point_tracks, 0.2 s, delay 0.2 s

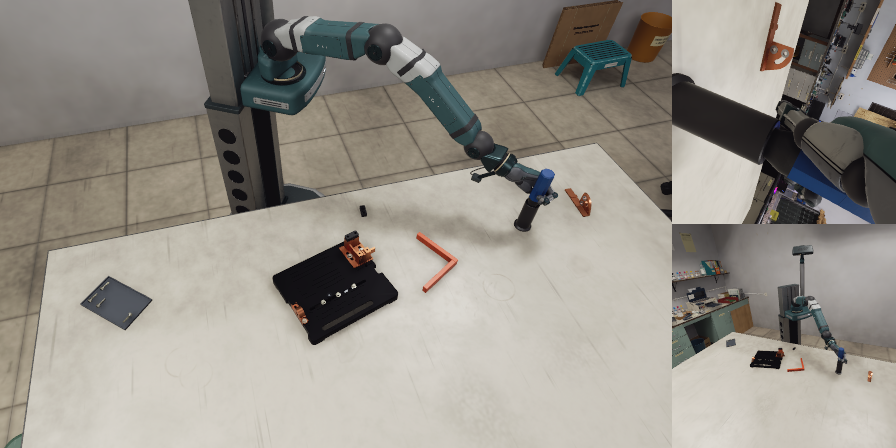R 536 -35 1249, 28 94 -22, 95 -23 20, 0, tips 64 97 78, 22 57 95, 5 47 85. Base. Camera 1047, 0 -65 -76
0: (524.5, 167.5, 1.275)
1: (537.9, 210.4, 1.247)
2: (544.5, 208.7, 1.251)
3: (0.064, 0.097, 0.078)
4: (0.022, 0.057, 0.095)
5: (0.005, 0.047, 0.085)
base: (0.000, 0.000, 0.000)

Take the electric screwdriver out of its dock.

0: (526.3, 168.1, 1.274)
1: (539.7, 211.0, 1.246)
2: (546.4, 209.3, 1.251)
3: (0.065, 0.095, 0.080)
4: (0.022, 0.051, 0.088)
5: (0.005, 0.044, 0.077)
